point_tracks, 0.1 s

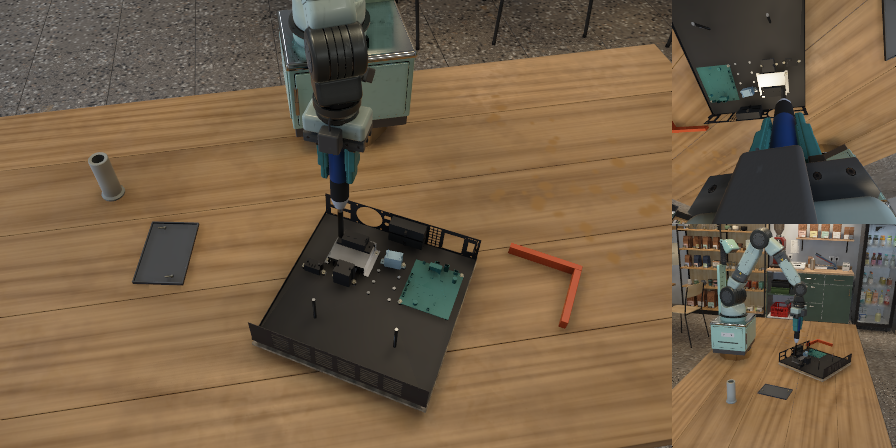R 5 -87 941, 3 63 78, -95 -23 22, 32. Camera 892, -2 -64 -76
0: (336.4, 111.4, 0.848)
1: (353.6, 172.5, 0.936)
2: (323.0, 165.9, 0.947)

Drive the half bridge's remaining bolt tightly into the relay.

0: (336.4, 111.2, 0.851)
1: (343.9, 169.2, 0.943)
2: (331.1, 168.7, 0.944)
